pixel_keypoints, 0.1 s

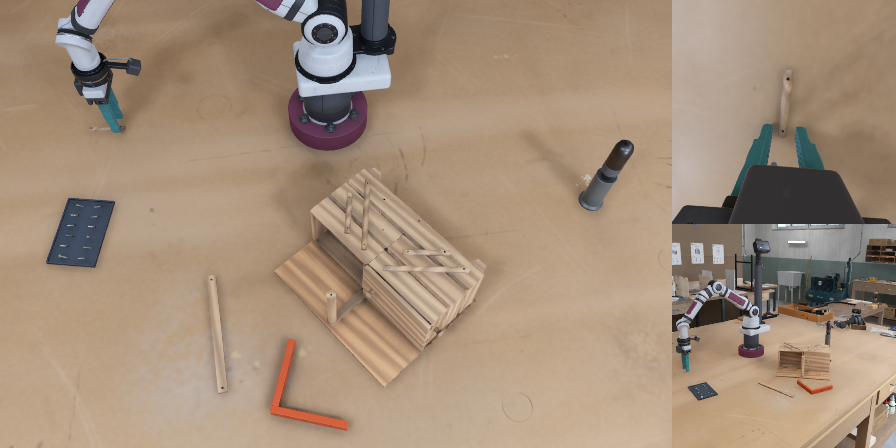R -474 -223 1357, 1 49 87, -5 -87 49, 26. Camera 1090, -1 -49 -87

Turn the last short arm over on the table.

R265287502282356502284331502
